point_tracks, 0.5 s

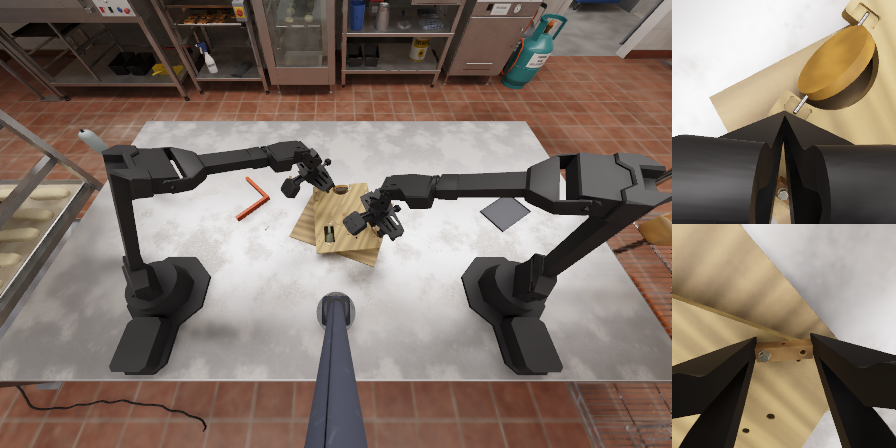R 124 21 686, 0 50 87, 50 75 -43, 34. L -38 -130 772, 27 29 92, 62 68 -40, 0. Head 0 60. Camera 1412, 0 -50 -87
0: (382.5, 207.9, 0.582)
1: (370.4, 223.2, 0.698)
2: (380.5, 236.6, 0.675)
10: (311.3, 167.3, 0.661)
11: (325.8, 187.1, 0.768)
12: (322.3, 183.6, 0.776)
head: (0.001, 1.046)

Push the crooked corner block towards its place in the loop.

0: (381.8, 208.3, 0.582)
1: (371.5, 224.3, 0.696)
2: (378.1, 235.9, 0.676)
10: (311.3, 167.3, 0.661)
11: (325.8, 187.1, 0.768)
12: (322.3, 183.6, 0.775)
